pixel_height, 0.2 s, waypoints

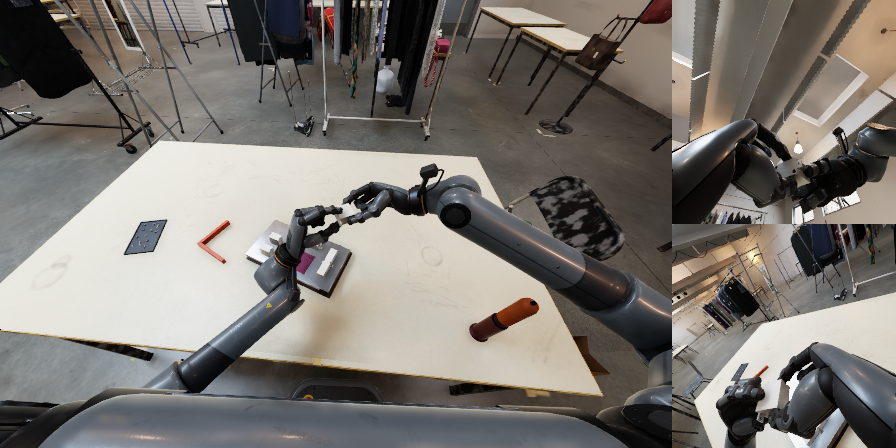R 32 379 348, -86 40 -32, -26 21 94, 17, tips 16 21 123, 25 66 125, 6 44 66, -13 41 59. L 2 381 336, 91 -13 38, 23 94 -24, 9, tips 16 -30 124, 25 -65 125, 6 -45 63, -14 -43 56. Base. Camera 667, 0 77 64, 100 0 0

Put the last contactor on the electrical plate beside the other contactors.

R349211288500500500485t502512497i499488497m500500498r500501498 L336216287500500500502t500501500i500498500m500500500r500500500 B500500500
